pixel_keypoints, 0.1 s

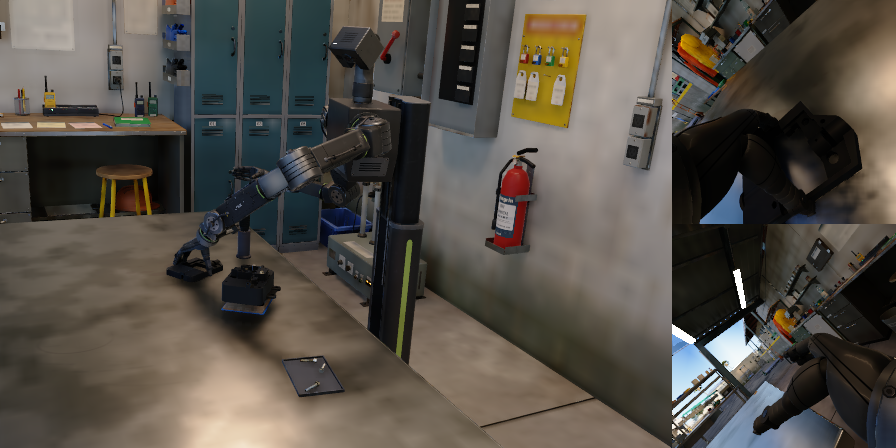R -359 -198 2545, -58 13 -81, -78 -37 50, 81, tips 13 -11 103, 17 86 105, 3 90 105, -10 90 102, -24 88 86. L -412 132 1915, -9 95 29, 85 22 -48, 81, tips 12 14 101, 18 -95 101, 4 -94 102, -10 -95 99, -24 -87 86. Base. Camera 699, 6 -96 -28

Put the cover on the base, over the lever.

R428420500417429500399417500t500500500i500503498m500500500r500500500l501500500 L361505499373569499347556499t500488503i500515505m500504501r501503501l500500500 B500500500
